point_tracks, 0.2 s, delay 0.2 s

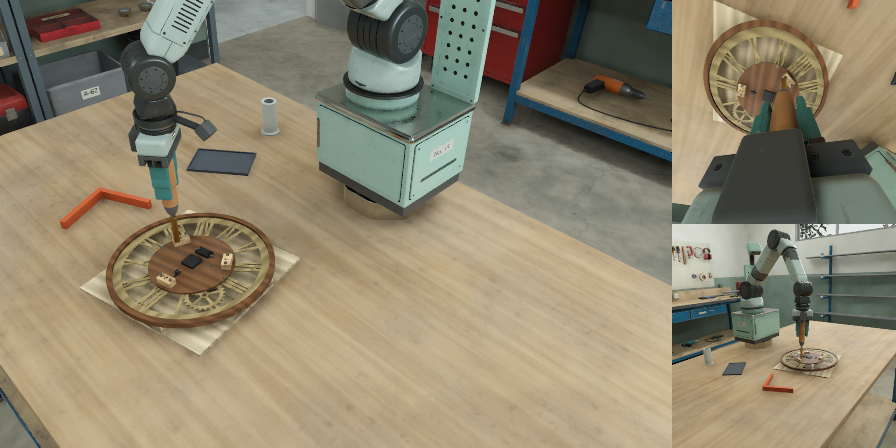R -302 -69 1079, -5 76 65, 4 -65 76, 34. Camera 791, 2 -79 -62
0: (156.4, 126.6, 1.001)
1: (161.8, 193.8, 1.059)
2: (169.5, 175.7, 1.100)

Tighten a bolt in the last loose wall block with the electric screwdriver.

0: (154.0, 124.0, 1.009)
1: (162.9, 186.4, 1.076)
2: (165.8, 180.1, 1.091)
